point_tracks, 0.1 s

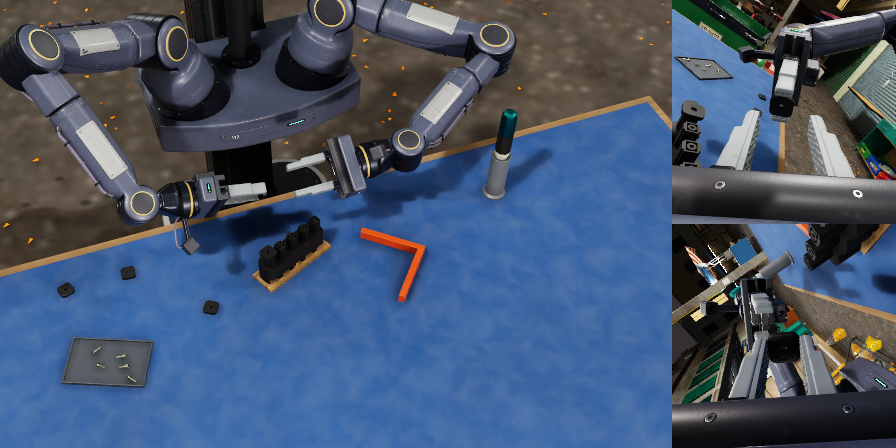R -149 -60 1742, 91 -12 41, -36 29 89, 27. L -73 -83 1754, -94 27 -22, -30 -94 13, 42. Base. Camera 1469, 1 -64 -77
0: (193.5, 198.0, 1.694)
1: (259.1, 186.8, 1.722)
2: (252.1, 194.7, 1.763)
10: (355.5, 162.6, 1.780)
11: (291.2, 163.4, 1.758)
12: (300.8, 194.1, 1.750)
base: (0.000, 0.000, 0.000)

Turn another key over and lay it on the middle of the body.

0: (200.7, 201.6, 1.706)
1: (263.9, 185.3, 1.730)
2: (262.2, 188.0, 1.749)
10: (355.3, 162.8, 1.780)
11: (291.1, 163.2, 1.758)
12: (300.6, 194.0, 1.750)
